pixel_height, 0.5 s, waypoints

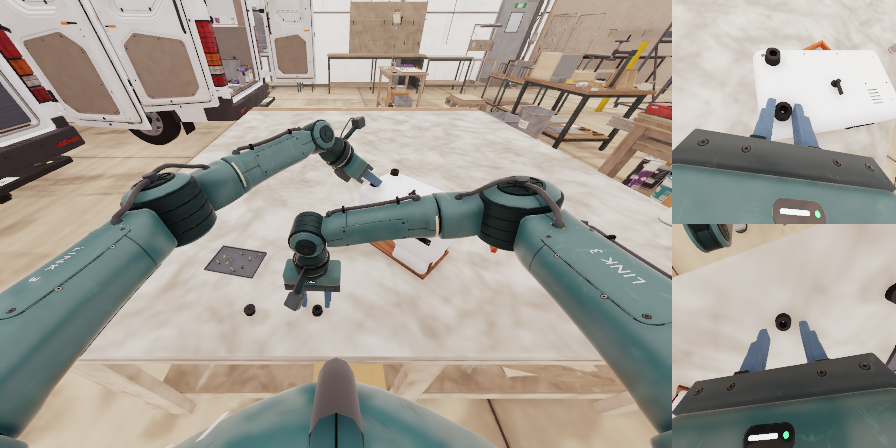R -46 467 281, 0 100 -1, -100 0 4, 42. L 104 301 551, 70 65 31, 40 0 -91, 24. Base. Head 0 40. Camera 512, 0 64 77, 100 0 0

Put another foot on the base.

R315305026500499500500 L373178211499500500519 B500500500
